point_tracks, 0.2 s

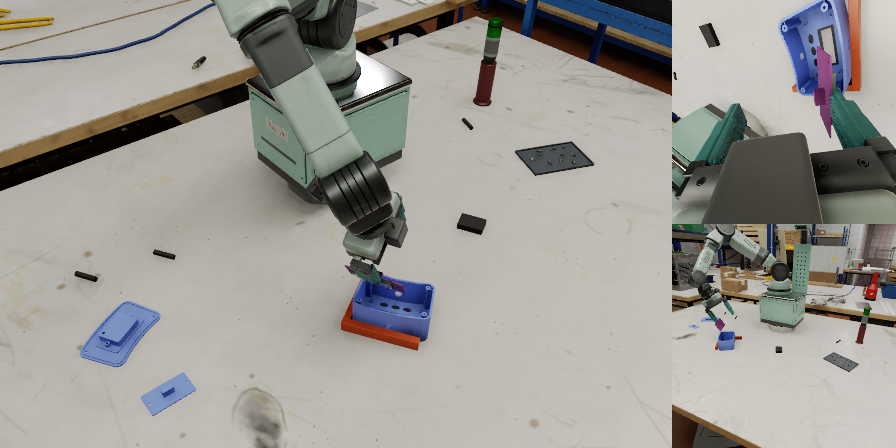R 75 36 970, 23 36 91, -38 89 -25, 94. Camera 816, 0 -76 -65
0: (368.9, 218.1, 0.861)
1: (396.4, 213.6, 0.984)
2: (369.6, 279.7, 0.956)

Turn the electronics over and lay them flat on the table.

0: (379.0, 229.7, 0.857)
1: (397.8, 234.0, 0.984)
2: (374.3, 299.0, 0.939)
